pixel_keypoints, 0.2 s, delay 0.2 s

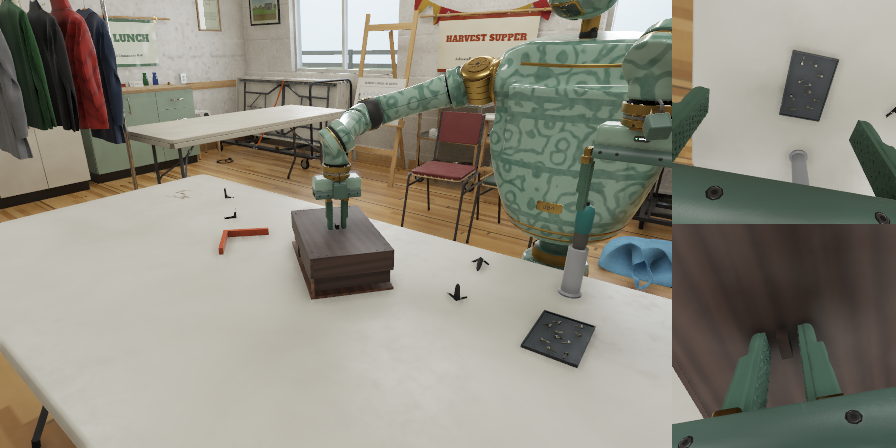R 2 -1 1113, 1 93 36, 98 -8 20, 23. L 423 -20 650, 1 93 36, -76 -23 61, 110. Base. Camera 515, -1 -93 -36

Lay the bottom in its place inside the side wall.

R500424498490496497510493499 L808354500 B500500500
